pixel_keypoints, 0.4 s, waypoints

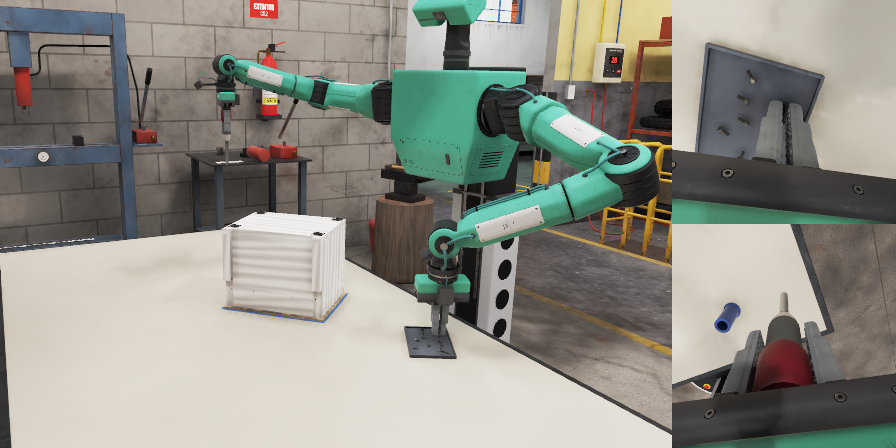R -376 -331 2112, -2 97 23, -28 -23 93, 36. L 225 230 1349, -2 95 30, 100 0 7, 5. Base. Camera 559, 2 -97 -24

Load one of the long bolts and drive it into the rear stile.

R390302500391355502390354498 L605580500605655500597655500 B500500500
